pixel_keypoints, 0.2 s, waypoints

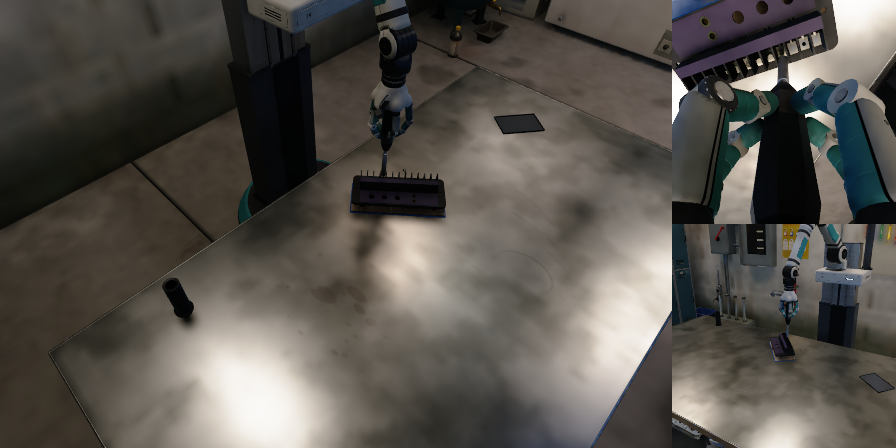R 140 -251 1204, -1 67 75, -22 -73 65, 26, tips 0 -21 144, 21 -6 145, 12 17 145, -13 17 145, -21 -7 145. Base. Camera 973, -1 -65 -76

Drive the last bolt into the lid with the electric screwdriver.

R559291522555357517550348510t500525482i462510468m476470469r525470469l538510469
